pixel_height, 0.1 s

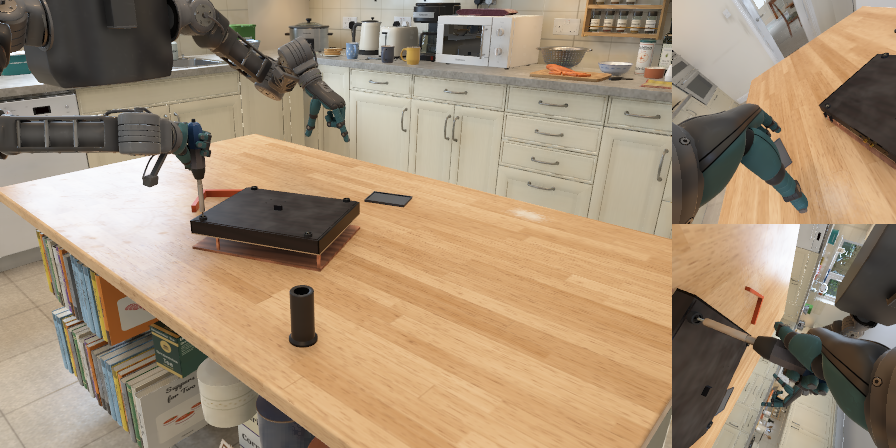R -248 307 1149, 82 33 46, -49 3 87, 0, tips 65 96 78, 21 32 75, 5 29 62, -11 30 63. L -24 332 1414, 0 100 0, -85 0 52, 72, tips 15 13 123, 15 -106 124, 6 -44 75, -10 -40 66. Base. Camera 521, 0 38 92, 100 1 0

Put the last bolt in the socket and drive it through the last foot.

R220152213500500500500t499499502i500501495m500504496r500503497 L326134189500500500499t500500501i500500500m500500500r500500500 B500500500
